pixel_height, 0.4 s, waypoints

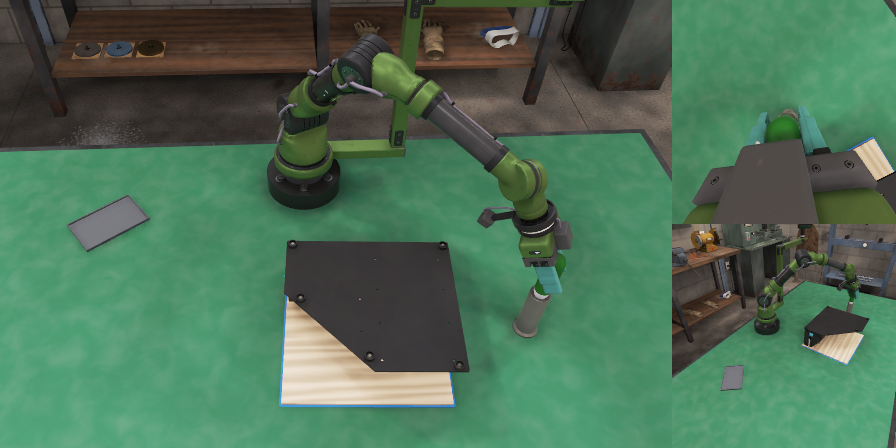R 401 837 647, 44 88 -17, -36 0 -93, 40. Camera 1005, 2 74 67, 100 -3 0

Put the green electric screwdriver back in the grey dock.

R553275168500500500522
